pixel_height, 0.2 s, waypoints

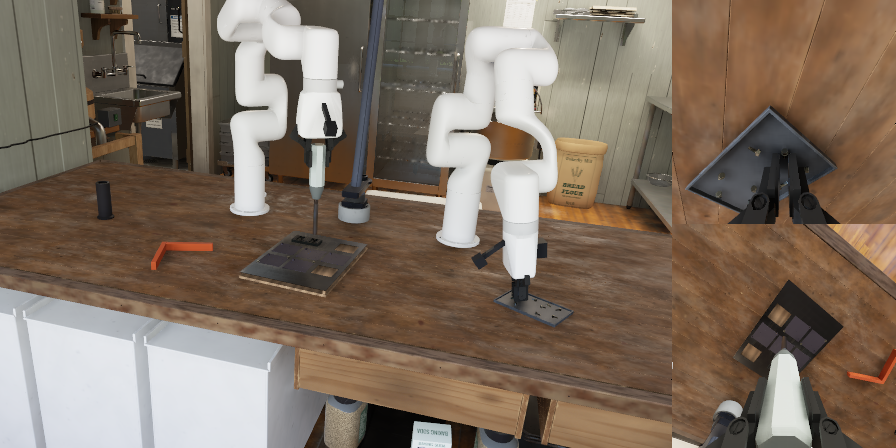R -26 312 1294, 1 100 0, -96 1 -29, 34. L 455 574 1174, 16 99 0, 0 0 100, 8. Camera 604, 2 35 94, 100 -5 0

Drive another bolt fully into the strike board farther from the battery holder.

R317154293500500500466 L519289028500500500495
